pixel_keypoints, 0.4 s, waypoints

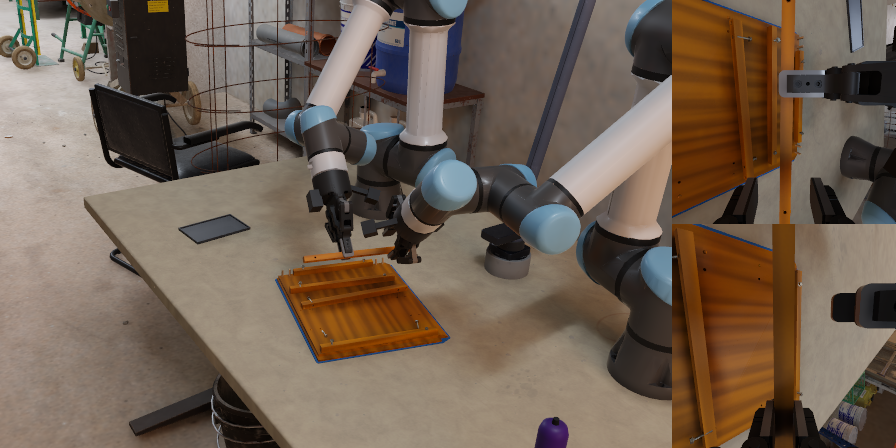R 17 43 1429, 20 93 -30, 25 -34 -90, 12. L 110 34 1390, -25 35 90, -20 -93 30, 39. Camera 1547, 4 -90 -43

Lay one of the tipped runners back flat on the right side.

R496448500507534496509528504 L566504526543516523547553525
